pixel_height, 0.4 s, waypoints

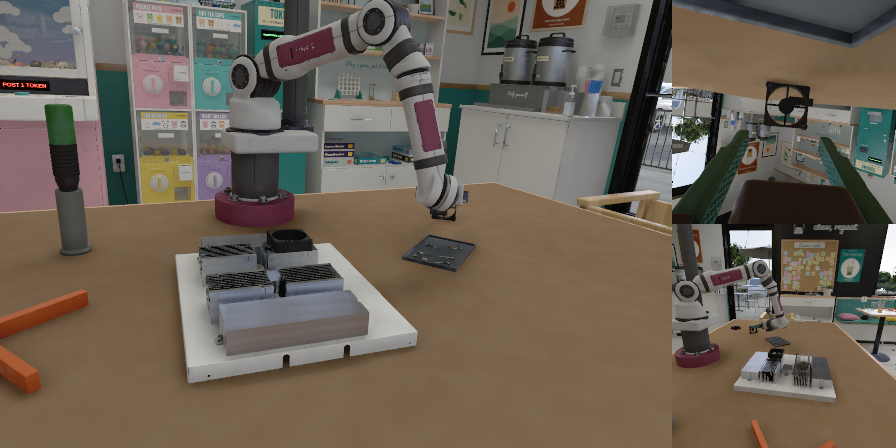R 246 232 969, 29 26 92, -95 4 30, 69. Camera 298, 2 30 95, 100 -5 0

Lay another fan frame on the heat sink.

R443206032
